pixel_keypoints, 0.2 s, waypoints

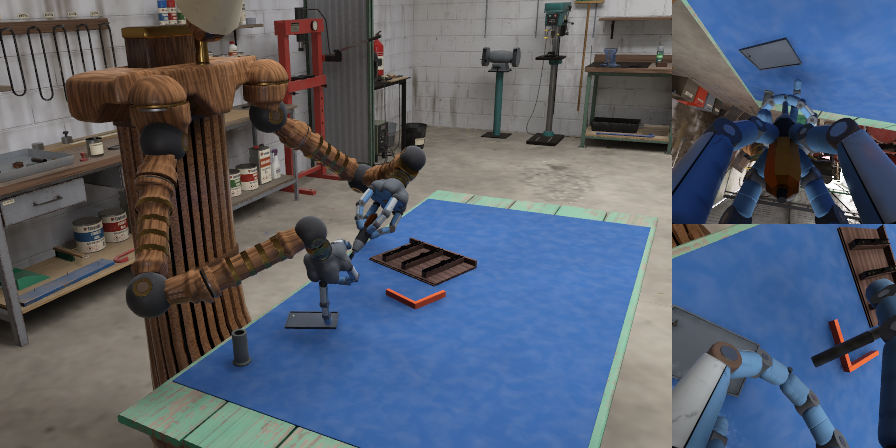R 7 166 1766, 25 51 82, 94 8 -33, 0, tips 0 -8 163, 118 0 176, 0 8 162, -119 0 175. L 94 16 1828, -51 78 -37, 75 61 26, 24, tips 0 21 179, 21 0 178, 0 -23 179, -21 0 178. Base. Camera 866, -3 -94 -33

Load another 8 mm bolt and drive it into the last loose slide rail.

R493550501t500503498m500495497r499500500 L550461500534510499527502501t503473483i471501482m499539473r529499482 B500500500
